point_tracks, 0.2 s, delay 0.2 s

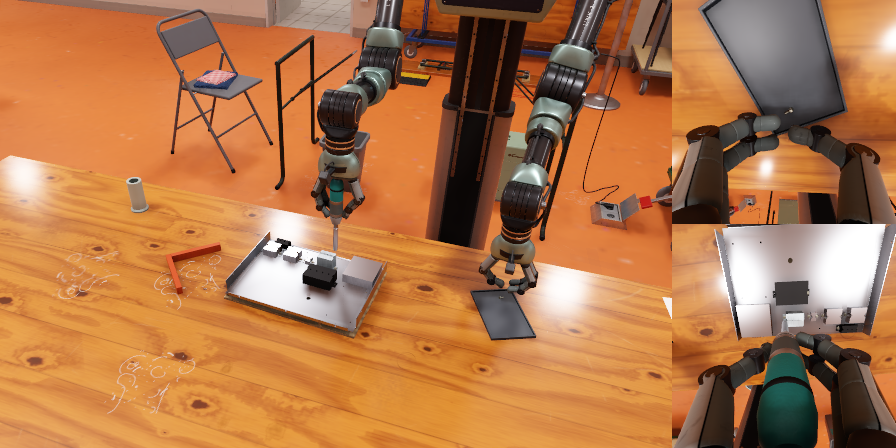R 4 -30 1181, -3 83 55, -93 -22 29, 19, tips 0 -18 145, 12 20 146, -12 15 145. L 380 143 1208, 5 80 59, -92 -19 34, 8, tips 0 13 130, 12 -12 131, -12 -12 130. Base. Camera 827, 2 -82 -57
0: (338.3, 160.4, 1.115)
1: (345.0, 211.4, 1.175)
2: (328.5, 207.6, 1.187)
3: (0.000, -0.018, 0.145)
4: (0.012, 0.020, 0.146)
5: (-0.012, 0.015, 0.145)
10: (512.4, 245.0, 1.136)
11: (498.5, 285.4, 1.212)
12: (511.1, 288.2, 1.203)
13: (0.000, 0.013, 0.130)
14: (0.012, -0.012, 0.131)
15: (-0.012, -0.012, 0.130)
base: (0.000, 0.000, 0.000)

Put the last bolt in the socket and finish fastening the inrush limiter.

0: (338.5, 160.0, 1.114)
1: (342.0, 210.4, 1.177)
2: (331.7, 208.0, 1.184)
3: (0.000, 0.005, 0.134)
4: (0.012, -0.004, 0.135)
5: (-0.012, 0.000, 0.139)
10: (512.2, 246.2, 1.138)
11: (498.4, 286.4, 1.214)
12: (511.0, 289.4, 1.205)
14: (0.012, -0.011, 0.130)
